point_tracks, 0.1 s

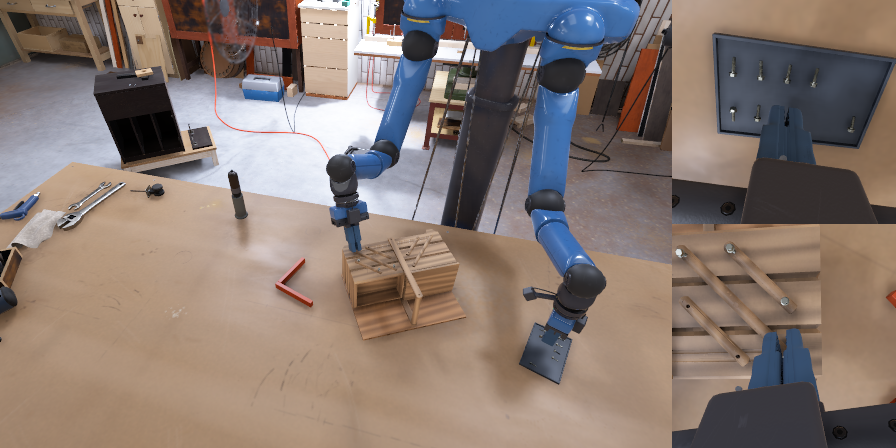R 53 63 1130, 18 95 27, -93 25 -27, 6. L 543 290 1024, 1 75 66, -61 53 -59, 2. Base. Camera 948, -1 -75 -67
0: (346.6, 204.3, 1.098)
1: (358.2, 244.1, 1.134)
2: (349.6, 246.6, 1.127)
10: (565.9, 308.6, 0.944)
11: (547.2, 340.3, 1.018)
12: (549.8, 334.3, 1.030)
base: (0.000, 0.000, 0.000)

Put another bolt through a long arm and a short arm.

0: (346.5, 202.8, 1.094)
1: (360.6, 242.0, 1.132)
2: (347.2, 245.9, 1.121)
10: (564.5, 308.1, 0.942)
11: (544.9, 339.0, 1.017)
12: (547.3, 333.6, 1.029)
